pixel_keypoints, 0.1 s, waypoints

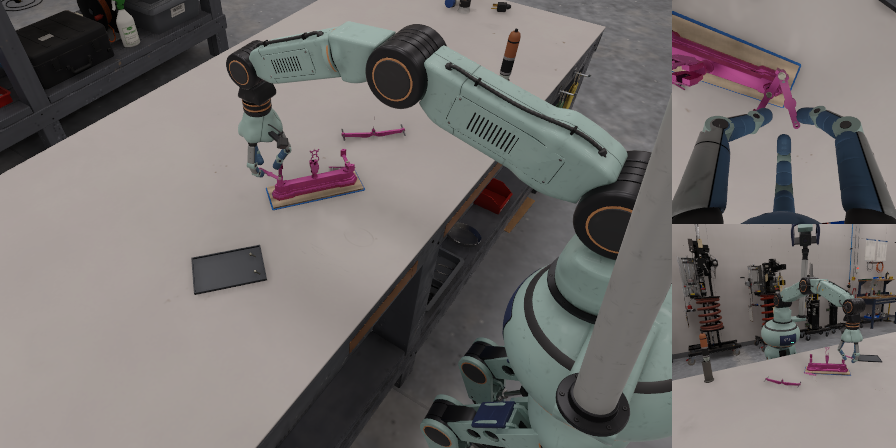R -162 -136 1164, 1 69 72, -99 10 -9, 32, tips 0 -24 147, 21 12 147, -20 12 146. Base. Camera 836, -1 -69 -73

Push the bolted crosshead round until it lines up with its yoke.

R423345501437409500422411501t500501499i494495497m499500500 B500500500
